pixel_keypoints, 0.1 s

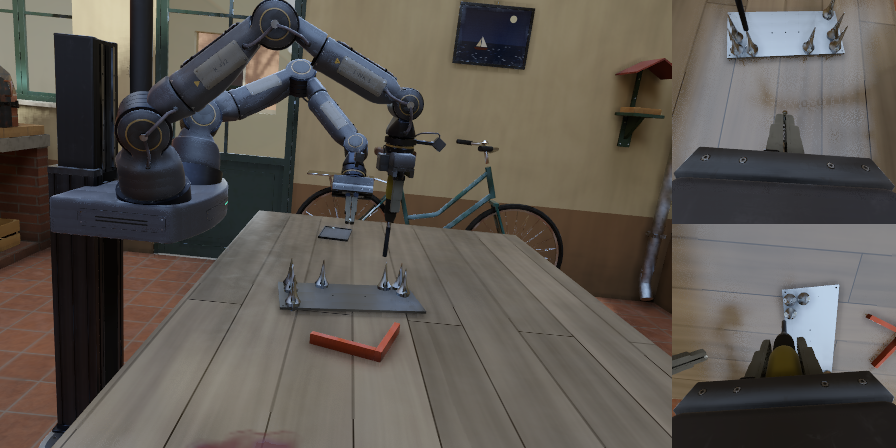R 129 -45 1136, -9 96 28, 13 29 -95, 35. L 37 -13 1341, -9 91 -40, -100 -10 0, 2. Base. Camera 415, 9 -97 -23

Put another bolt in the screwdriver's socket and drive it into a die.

R560369469551444473553449502 L516433500511491500516492500 B500500500
